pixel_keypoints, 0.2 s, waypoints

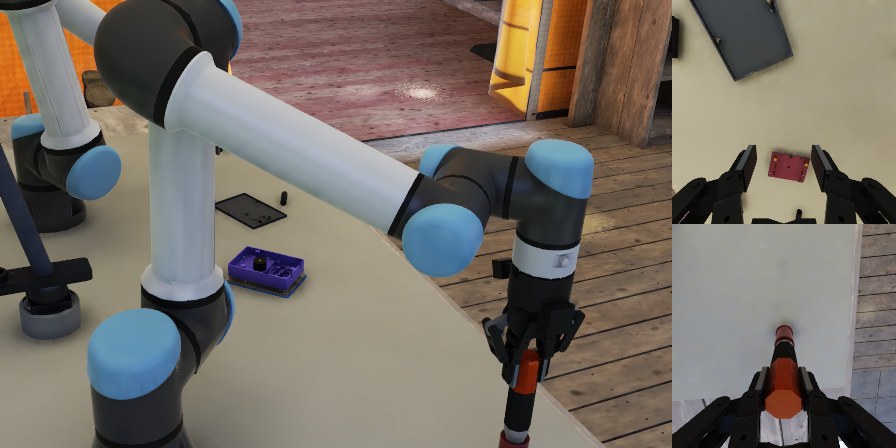R 242 180 1125, -4 89 46, 94 -12 31, 33. L -304 -174 2021, -6 83 56, -93 17 -34, 60. Camera 876, 4 -89 -45

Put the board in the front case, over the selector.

R701590501673714502703706499 L359307520343378522377373520
